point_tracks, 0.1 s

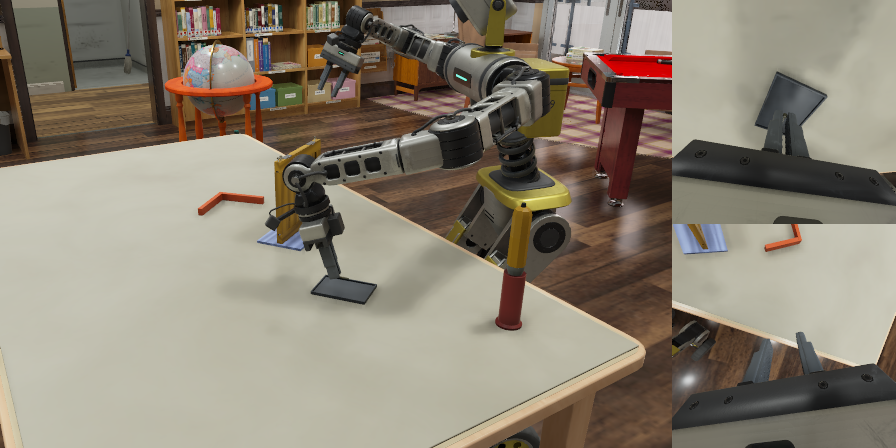R -23 -382 1778, -42 86 29, -85 -48 20, 34. L -4 93 1241, 29 90 32, 17 -37 91, 6. Base. Camera 613, 0 -92 -39
0: (344.9, 48.7, 1.743)
1: (335.0, 92.6, 1.772)
2: (318.9, 84.3, 1.783)
10: (314.8, 215.0, 1.204)
11: (334.0, 267.0, 1.253)
12: (331.7, 272.8, 1.230)
base: (0.000, 0.000, 0.000)

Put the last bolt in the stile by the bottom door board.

0: (345.0, 48.8, 1.743)
1: (335.1, 92.7, 1.772)
2: (319.0, 84.4, 1.783)
10: (316.2, 193.7, 1.207)
11: (332.5, 247.8, 1.255)
12: (330.8, 251.8, 1.236)
